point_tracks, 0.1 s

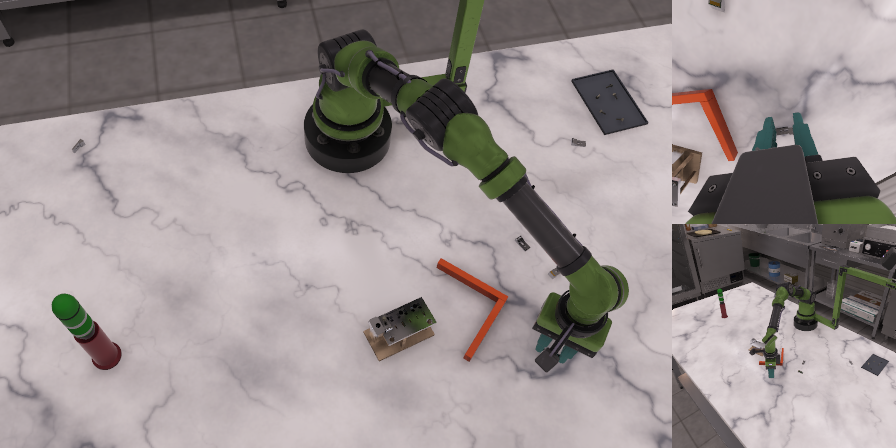R 348 197 1104, 0 50 86, 87 42 -25, 27. Camera 1096, 0 -50 -86
0: (575.5, 317.5, 1.000)
1: (539.2, 339.7, 1.110)
2: (567.0, 353.4, 1.098)

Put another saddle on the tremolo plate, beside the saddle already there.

0: (551.5, 308.5, 0.987)
1: (525.2, 334.7, 1.094)
2: (536.6, 341.6, 1.088)
